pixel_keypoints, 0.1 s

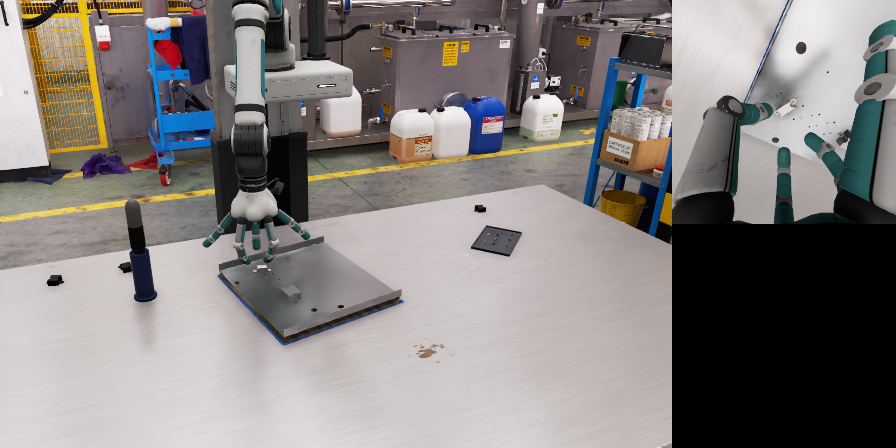R -175 60 1298, 0 92 40, 14 39 -91, 55, tips 0 -35 147, 113 -37 129, 21 29 147, -21 29 147, -109 -35 132. Base. Camera 650, 0 -91 -40

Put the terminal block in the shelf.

R422473511424537508425558514t500500500i500500500m500500500r500500500l496499496 B500500500
